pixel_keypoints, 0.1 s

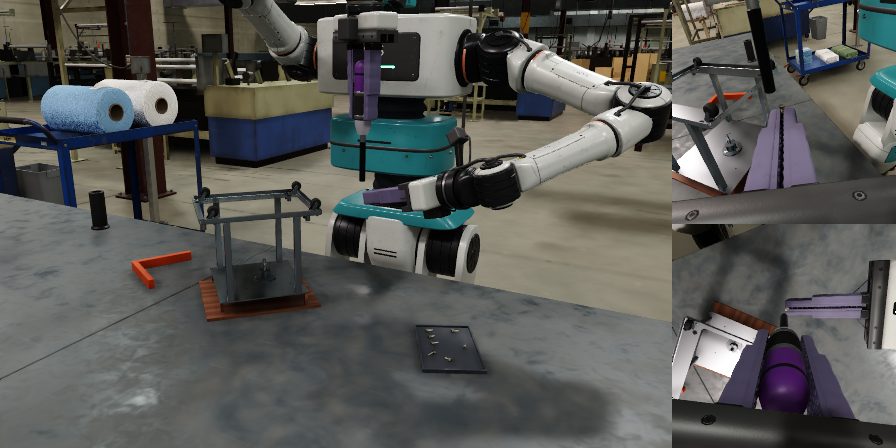R 49 -200 1022, 0 96 29, 55 24 -80, 33. L 67 -50 1061, -69 4 72, 70 -21 68, 2. Base. Camera 459, 0 -96 -29

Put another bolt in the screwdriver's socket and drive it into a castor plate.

R529228500521331496536333504 L586451500538457498532460502 B500500500
